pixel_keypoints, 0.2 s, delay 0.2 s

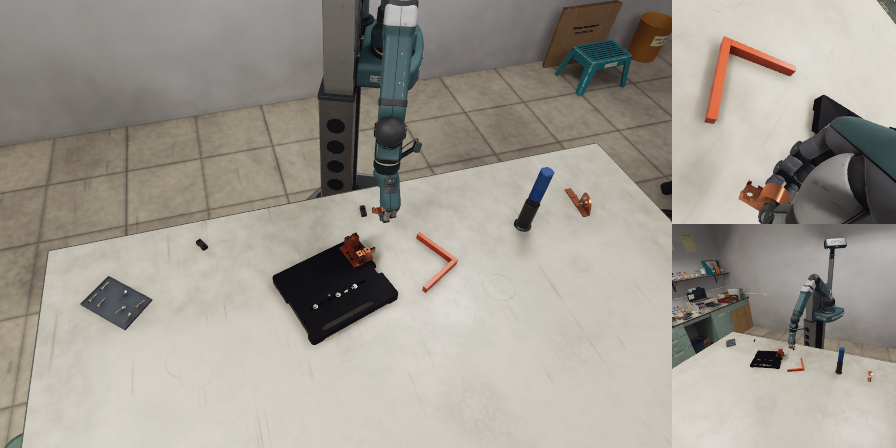R 129 -39 1286, -13 37 92, 11 93 -35, 10, tips 15 35 124, 23 60 125, 6 59 125. Base. Camera 1047, 0 -65 -76

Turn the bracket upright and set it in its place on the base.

R569453505550471502552481507t501511497i500496499m499495498 B500500500
